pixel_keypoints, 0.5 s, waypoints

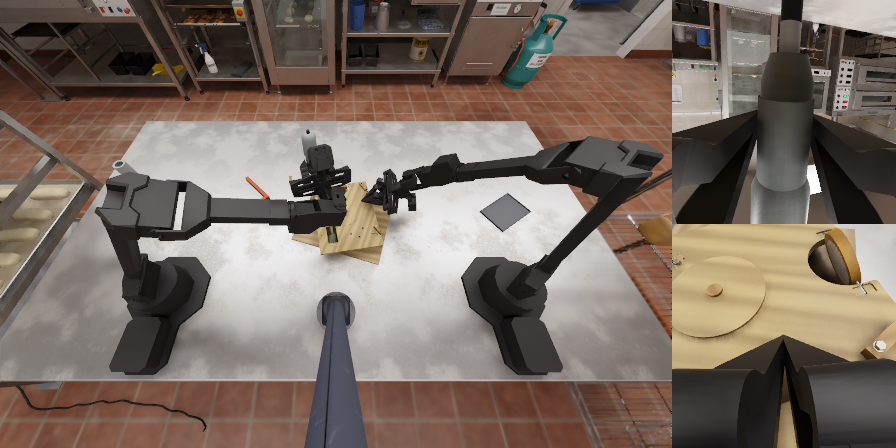R 97 -77 742, -74 26 62, 12 -86 50, 0. L -67 -170 604, -33 -73 60, -94 29 -17, 29. Head 0 60. Camera 1412, 0 -50 -87

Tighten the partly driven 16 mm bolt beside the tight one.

R561444500528467500528460500 L489450512468411512482405510
